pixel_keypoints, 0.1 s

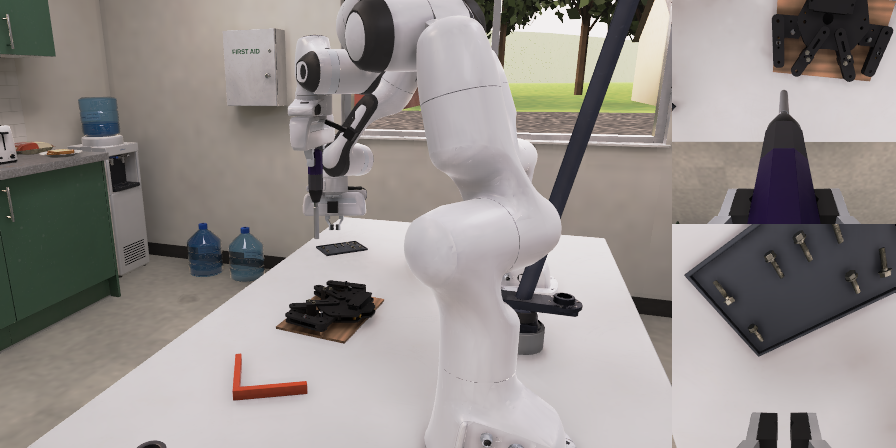R -4 7 1676, 1 100 8, 99 0 -12, 7. L -52 -158 1292, 0 96 27, -34 25 -91, 34. Camera 545, -1 -96 -26

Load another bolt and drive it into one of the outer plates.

R498445510494500514504499519 L477328500475404504481401497
